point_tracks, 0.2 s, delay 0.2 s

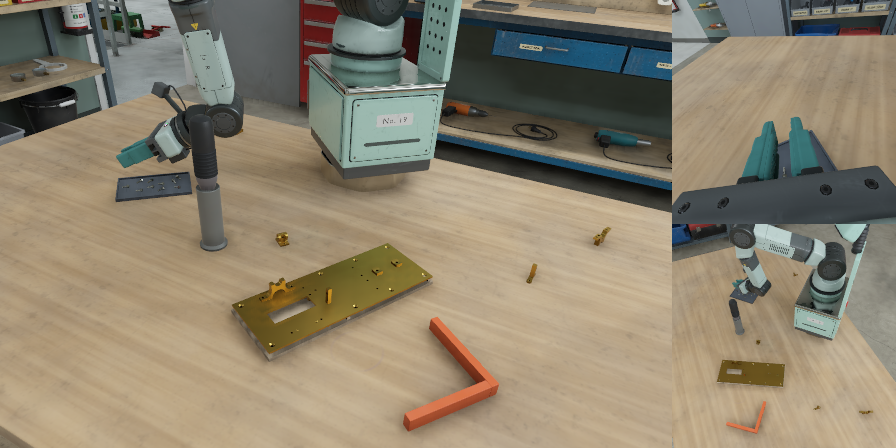R -418 -135 994, -92 35 20, -2 -53 85, 18. Camera 506, 4 -85 -53
0: (177.9, 132.7, 0.970)
1: (123.8, 159.7, 0.978)
2: (130.1, 151.9, 1.010)

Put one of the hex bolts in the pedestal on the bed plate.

0: (176.8, 147.4, 0.993)
1: (123.6, 173.9, 0.999)
2: (129.5, 165.7, 1.031)
